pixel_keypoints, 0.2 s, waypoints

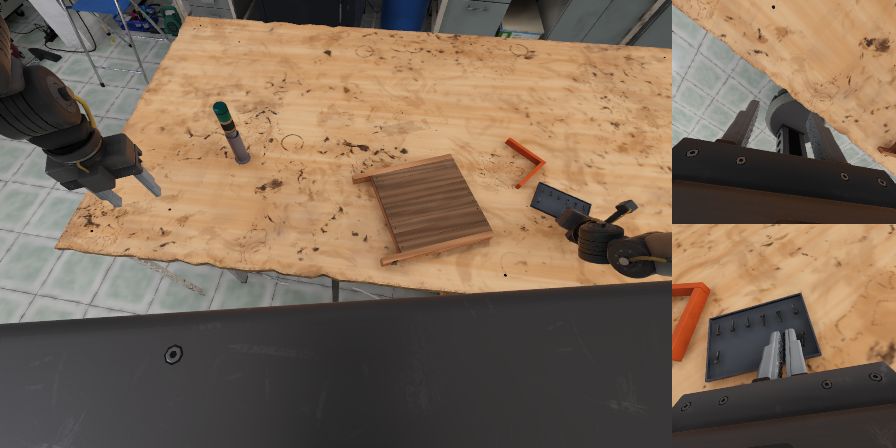R 662 -24 797, 45 -31 84, 82 51 -25, 6. L -373 -55 537, 0 44 90, 95 -29 15, 60. Base. Camera 727, 0 -44 -90

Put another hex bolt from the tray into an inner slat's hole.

R752492440729473455736478458 L250392500 B500500500
